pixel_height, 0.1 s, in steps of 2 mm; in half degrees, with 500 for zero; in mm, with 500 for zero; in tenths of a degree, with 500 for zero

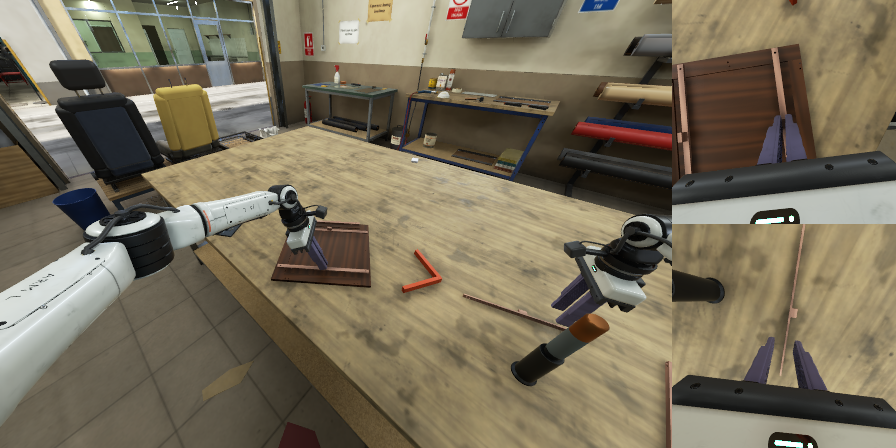R 552 510 292, 0 100 0, 43 0 90, 34. L -42 539 474, 36 93 -3, -9 0 -100, 7. Base. Camera 1337, 0 62 78, 100 0 0

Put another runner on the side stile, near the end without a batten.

R561312414 L322264397500500500493 B500500500
